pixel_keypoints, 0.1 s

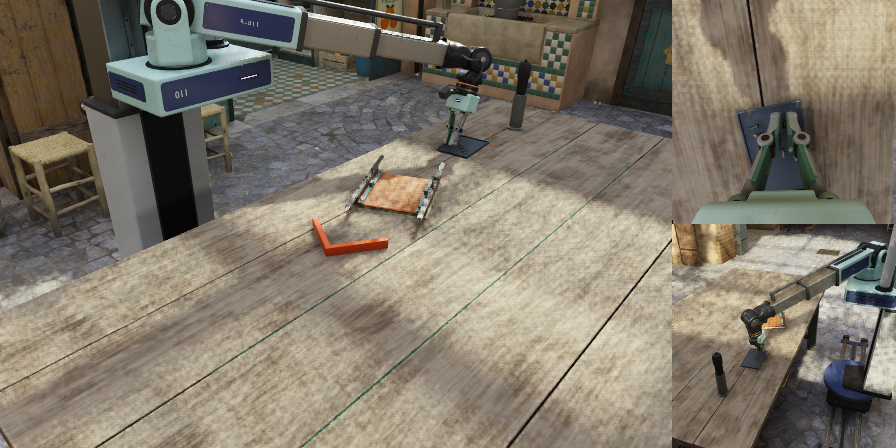R 329 -242 1583, -25 93 26, -67 -36 64, 6. Base. Camera 610, 0 -87 -50

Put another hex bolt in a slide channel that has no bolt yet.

R624310503616374503610372497 B500500500
